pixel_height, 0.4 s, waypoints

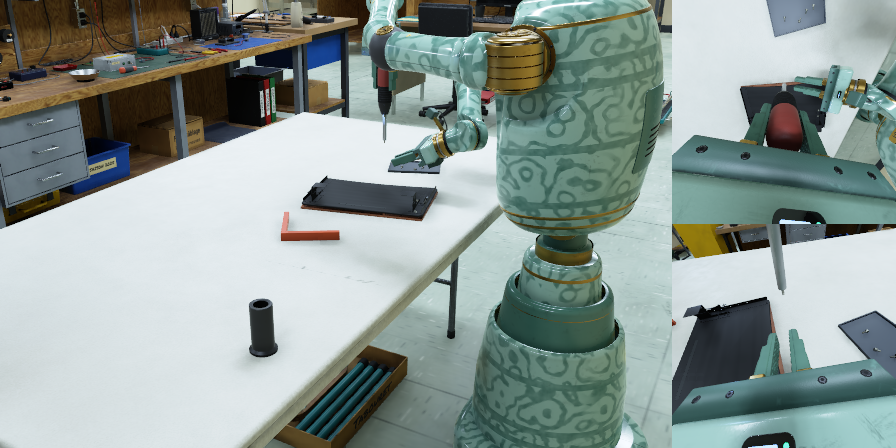R 155 568 1802, -81 42 41, 41 -8 91, 16. L 118 373 1825, 0 100 0, 81 0 -59, 36. Base. Camera 648, -1 38 92, 100 2 0

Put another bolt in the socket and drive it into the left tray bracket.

R403163075497467478500 L397071319500500500490
